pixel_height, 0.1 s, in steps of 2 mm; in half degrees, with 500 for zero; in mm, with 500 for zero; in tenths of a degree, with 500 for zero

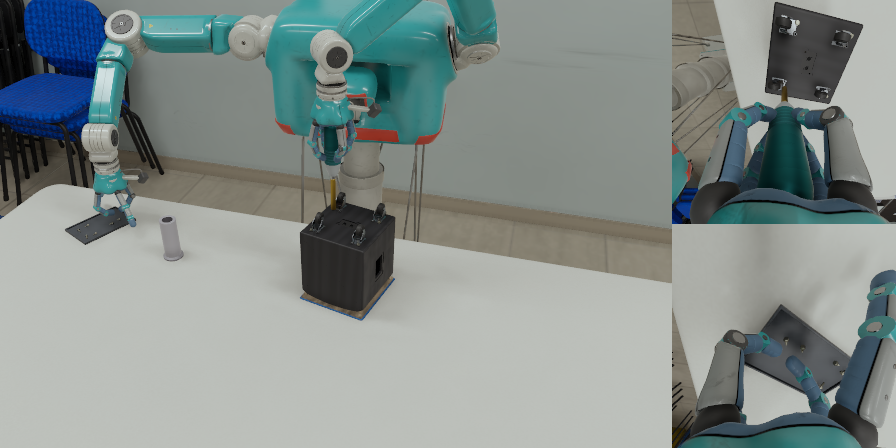R -575 908 1450, 0 100 0, -76 0 -65, 11, tips 0 -12 111, 95 0 109, 0 12 111, -96 0 109. L -13 625 1221, 0 100 0, 44 0 -90, 26, tips 0 20 122, 20 0 122, 0 -20 122, -21 0 122. Base. Camera 1693, -1 55 84, 100 1 0

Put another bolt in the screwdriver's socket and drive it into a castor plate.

R116212393500501500501t500500500i500500500r501500500 L332154532500500500485t500470480i459505465m501539469r541504464 B500500500
